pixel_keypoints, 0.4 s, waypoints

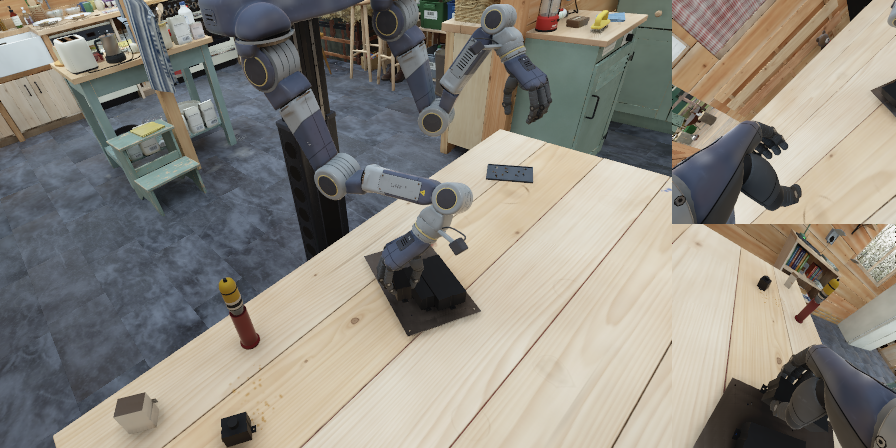R 151 142 921, 11 79 61, -98 20 -7, 27, tips 14 24 124, 21 66 125, 4 67 126, -13 67 122, -28 62 109. L 471 -282 1033, 11 77 62, -53 -48 70, 54, tips 15 -12 124, 21 -81 125, 4 -81 126, -13 -82 122, -27 -84 109. Base. Camera 1562, -12 -77 -62

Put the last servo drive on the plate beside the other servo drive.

R565531501572588501559592502t500532489i500483495m500489496r500494498l501500500 L690264500668328502694342497t500500500i499500500r500500500 B500500500
